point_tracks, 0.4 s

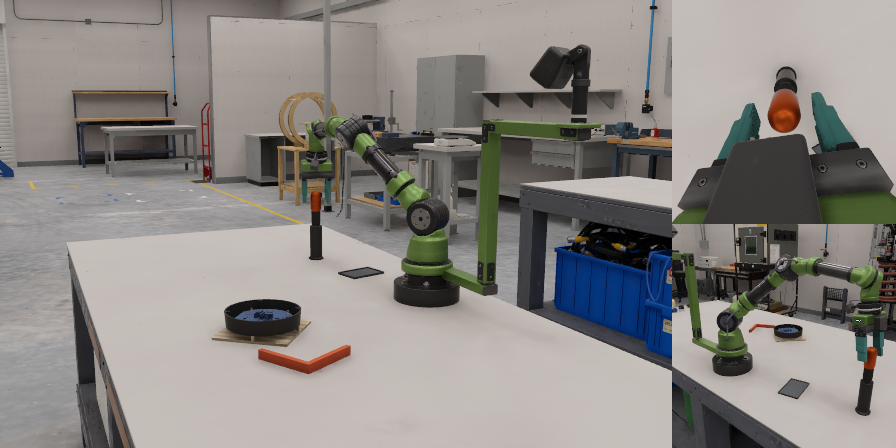R -64 -82 2286, -3 94 34, 99 -2 15, 62. Camera 513, 0 -98 -17
0: (315.5, 160.8, 2.246)
1: (302.0, 197.5, 2.280)
2: (327.5, 197.1, 2.292)

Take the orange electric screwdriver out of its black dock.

0: (315.7, 168.0, 2.253)
1: (302.2, 204.5, 2.287)
2: (327.6, 203.9, 2.300)
